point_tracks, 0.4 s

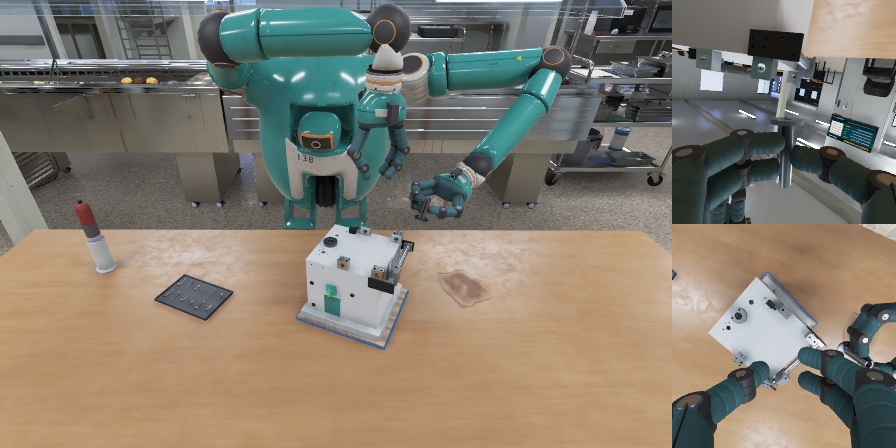R 77 -101 700, -1 85 53, 92 -20 34, 24, tips 0 -21 146, 12 20 147, -12 20 147. L 180 -31 760, -67 44 -59, 74 46 -50, 4, tips 0 13 130, 12 -8 130, -12 -10 130. Base. Camera 607, 0 -84 -54
0: (380.7, 104.6, 0.636)
1: (365.4, 171.3, 0.692)
2: (385.9, 167.7, 0.707)
3: (0.000, -0.021, 0.146)
4: (0.012, 0.020, 0.147)
5: (-0.012, 0.020, 0.147)
10: (451.9, 185.4, 0.831)
11: (428.4, 210.6, 0.754)
12: (418.2, 205.4, 0.766)
13: (0.000, 0.013, 0.130)
14: (0.012, -0.008, 0.130)
15: (-0.012, -0.010, 0.130)
base: (0.000, 0.000, 0.000)

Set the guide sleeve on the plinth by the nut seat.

0: (380.7, 105.4, 0.637)
1: (365.5, 171.9, 0.693)
2: (385.8, 168.3, 0.708)
5: (-0.012, 0.020, 0.146)
10: (411.9, 182.9, 0.820)
11: (384.7, 202.6, 0.735)
12: (376.5, 199.1, 0.746)
13: (0.000, 0.009, 0.128)
14: (0.012, -0.006, 0.129)
15: (-0.012, -0.005, 0.128)
